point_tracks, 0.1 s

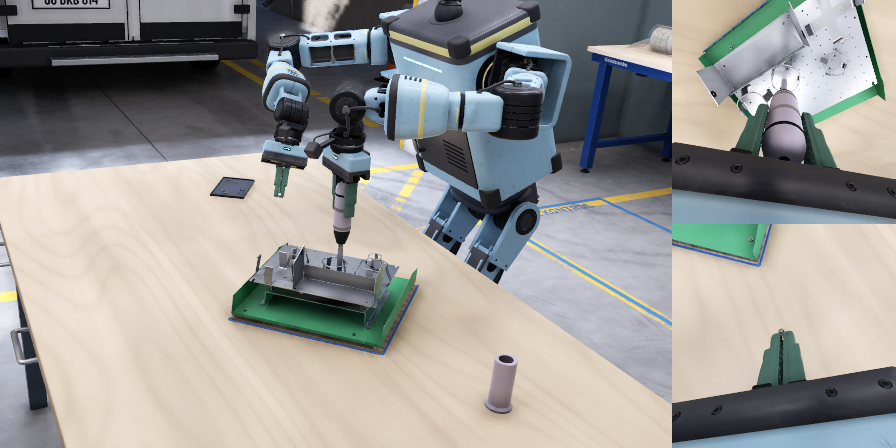R -141 -79 1911, -14 97 -19, -97 -17 -19, 2. L 15 -33 1520, -5 92 39, -46 -37 81, 36. Base. Camera 1546, 6 -92 -39
0: (285.5, 145.3, 1.934)
1: (282.6, 192.0, 1.913)
2: (274.0, 190.5, 1.909)
10: (345.7, 148.3, 1.473)
11: (335.9, 201.4, 1.543)
12: (349.2, 211.3, 1.498)
base: (0.000, 0.000, 0.000)

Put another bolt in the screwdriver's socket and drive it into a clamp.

0: (296.0, 146.9, 1.902)
1: (292.6, 192.9, 1.868)
2: (284.5, 191.5, 1.866)
10: (345.7, 150.6, 1.474)
11: (340.2, 206.7, 1.529)
12: (345.0, 210.3, 1.513)
